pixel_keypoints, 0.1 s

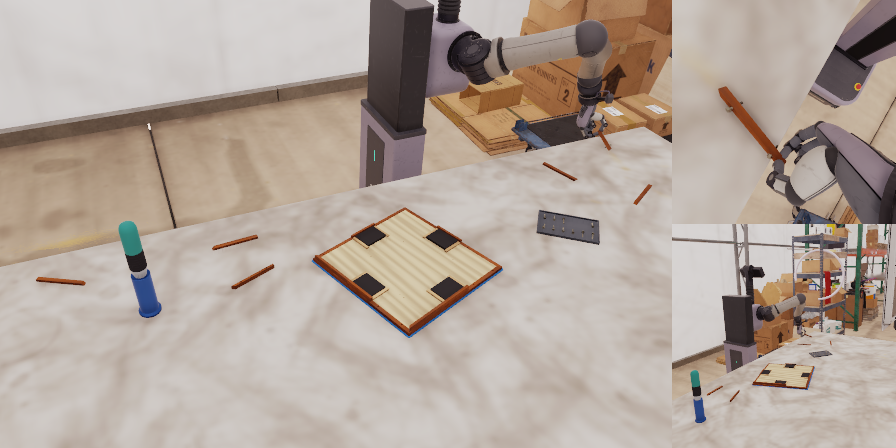R 837 -289 1854, 79 50 37, -62 62 49, 0, tips 16 30 90, 16 48 91, 5 38 53, -8 36 47. Base. Camera 914, 0 -79 -61

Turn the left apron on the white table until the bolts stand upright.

R732339507764359499760366500t501509495i501491495m500500500r500499501 B500500500
